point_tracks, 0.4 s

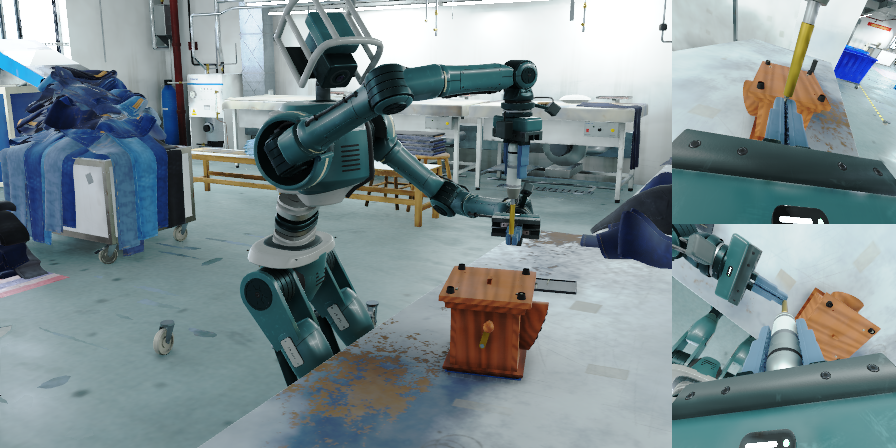R 394 -115 1540, 3 97 25, 43 21 -88, 31. L 397 35 1586, -33 32 -89, -94 -7 33, 2. Base. Camera 623, -2 -97 -24
0: (516.3, 115.6, 1.511)
1: (507.1, 169.0, 1.563)
2: (522.2, 172.4, 1.518)
10: (516.1, 221.5, 1.692)
11: (505.8, 238.0, 1.589)
12: (515.9, 238.7, 1.582)
base: (0.000, 0.000, 0.000)

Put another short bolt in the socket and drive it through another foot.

0: (516.0, 121.3, 1.513)
1: (511.4, 175.4, 1.552)
2: (517.3, 176.8, 1.534)
10: (516.1, 221.2, 1.692)
11: (505.2, 237.5, 1.589)
12: (516.5, 238.3, 1.581)
